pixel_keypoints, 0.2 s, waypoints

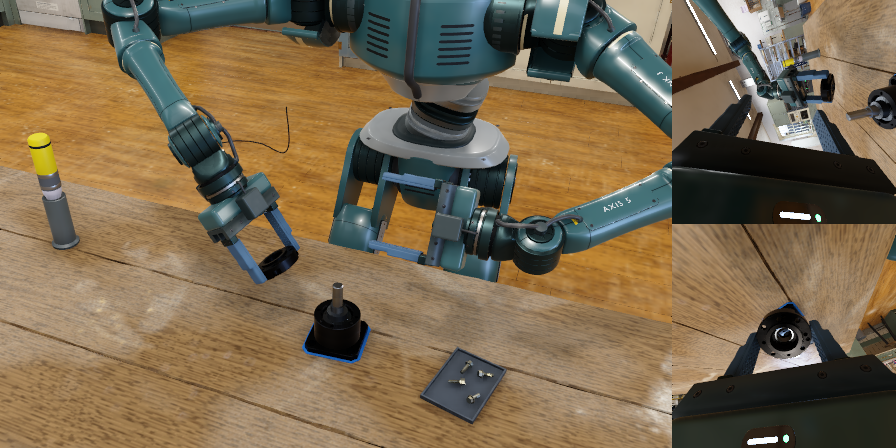R -92 54 961, 51 82 27, 58 -56 59, 68. L 69 -17 899, -93 -22 31, -20 98 9, 86. Base. Camera 676, 1 -84 -55

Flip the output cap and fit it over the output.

R396448504433563495460519493 L629507502537534502553424502 B500500500
